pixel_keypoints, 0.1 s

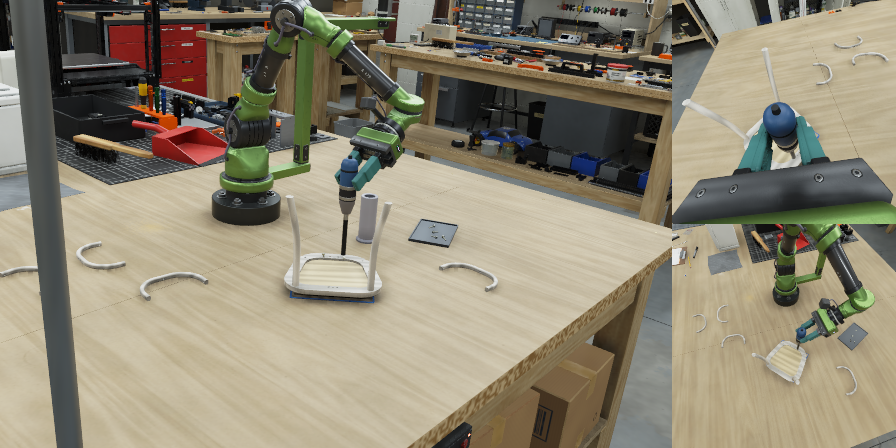R 28 -89 1347, -58 72 -39, -75 -28 60, 35. Camera 596, 6 -93 -36

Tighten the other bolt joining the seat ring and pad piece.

R546362496521424498504417494
